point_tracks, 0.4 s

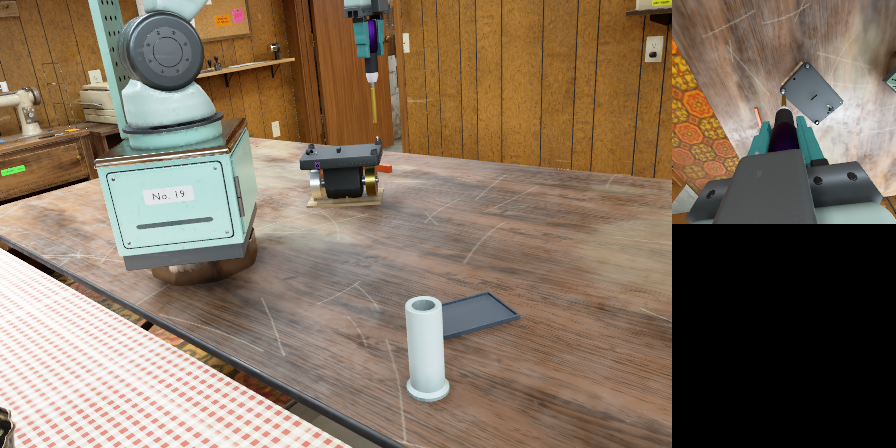R 76 -380 1242, 10 93 35, -70 32 -64, 35. Camera 408, -10 -93 -35
0: (365.2, -8.8, 1.200)
1: (377.7, 48.5, 1.260)
2: (361.2, 51.6, 1.225)

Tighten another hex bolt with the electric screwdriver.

0: (370.2, -2.1, 1.201)
1: (376.0, 56.0, 1.251)
2: (370.0, 57.1, 1.238)
